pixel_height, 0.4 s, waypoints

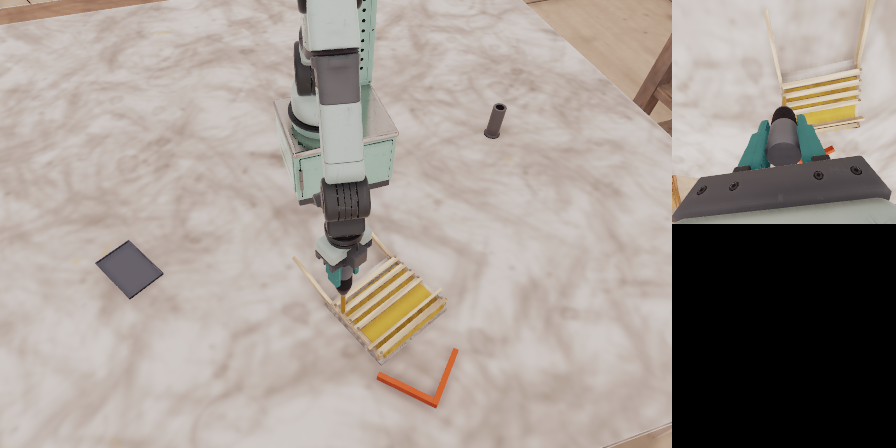R 15 813 526, 0 100 1, 77 -1 64, 36. Camera 1010, 0 78 62, 100 0 0

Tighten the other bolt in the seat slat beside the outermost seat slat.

R342273193499500500464
